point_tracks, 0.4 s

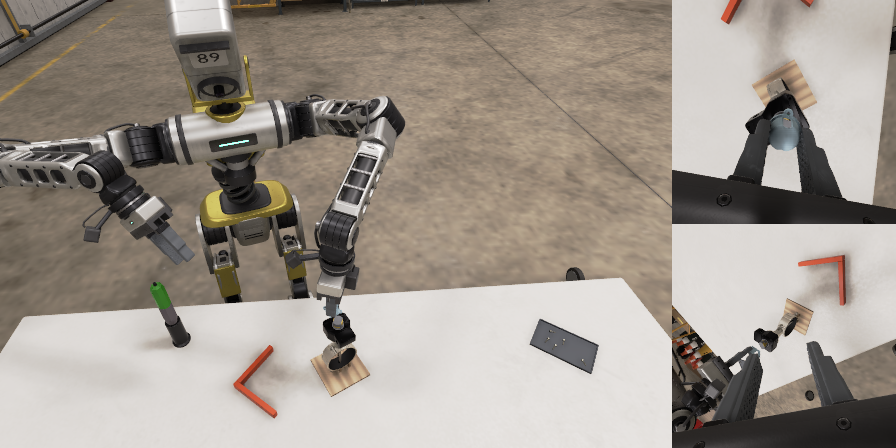R -302 62 778, 57 75 33, -65 18 74, 43. L -6 173 851, -5 77 64, 24 -61 75, 26. Base. Camera 944, -3 -76 -65
0: (135.4, 208.2, 0.739)
1: (186.8, 253.0, 0.755)
2: (175.0, 256.8, 0.802)
10: (335.1, 264.5, 0.774)
11: (334.7, 295.5, 0.869)
12: (329.5, 312.1, 0.834)
base: (0.000, 0.000, 0.000)

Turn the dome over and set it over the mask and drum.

0: (135.7, 208.2, 0.739)
1: (187.2, 252.9, 0.755)
2: (175.3, 256.7, 0.802)
10: (335.8, 274.5, 0.786)
11: (338.2, 307.8, 0.872)
12: (335.7, 315.1, 0.857)
